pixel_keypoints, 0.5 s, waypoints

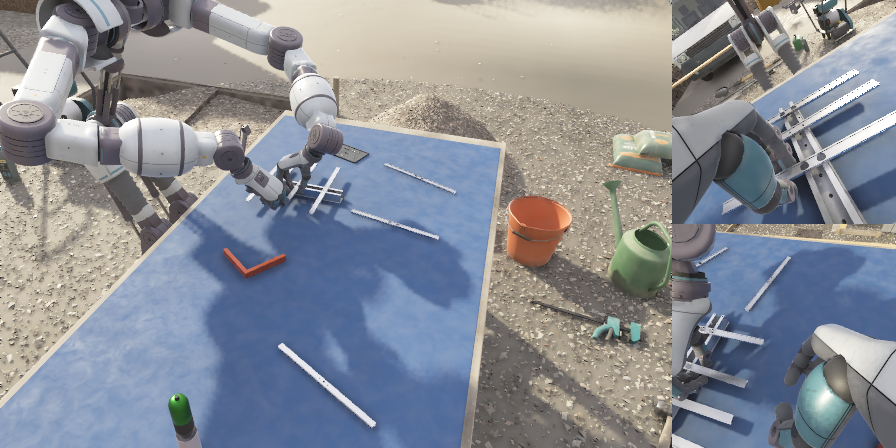R -212 -75 1532, -19 35 92, 88 48 0, 13, tips 24 34 134, 26 82 136, 9 54 92. L -140 -119 1725, -2 78 63, 95 21 -23, 14, tips 21 -39 153, 34 -73 155, 9 -74 155. Base. Camera 968, 2 -81 -59

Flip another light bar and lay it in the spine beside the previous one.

R431436500423456500434466500t500500500m500500500 L457400500464447499452443500t500504500i500493500m500494499 B500500500
